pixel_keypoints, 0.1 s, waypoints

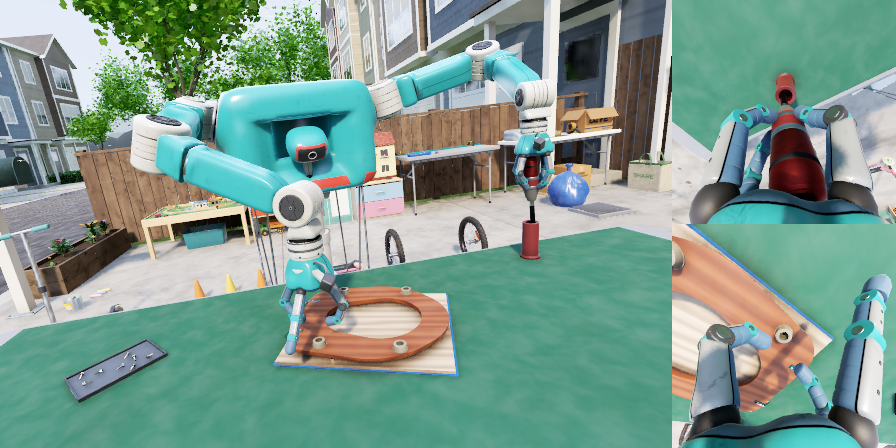R -35 173 616, 11 97 23, -93 2 37, 38, tips 0 -26 111, 93 0 112, 0 25 111, -96 0 109. L 498 -100 892, 12 96 24, -91 21 -37, 28, tips 0 24 122, 18 0 122, 0 -18 122, -24 0 122. Base. Camera 382, -12 -96 -25

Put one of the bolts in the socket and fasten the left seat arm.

R469550497495648499464644502t500499500i503500497m500500500r500500500 L695323483690400487700397480t500470482i464500473m499538471r542500466 B499500500
